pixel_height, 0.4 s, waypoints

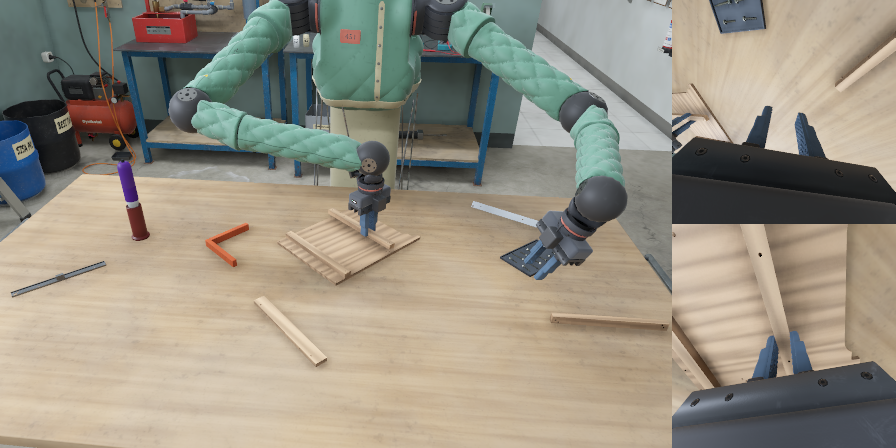R 89 723 1140, -1 100 0, 75 0 67, 18. L 436 650 874, -32 92 21, 25 29 -92, 33. Base. Camera 760, 0 53 85, 100 0 0

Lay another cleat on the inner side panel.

R367230033500500500483 L583285088480527481500 B500500500
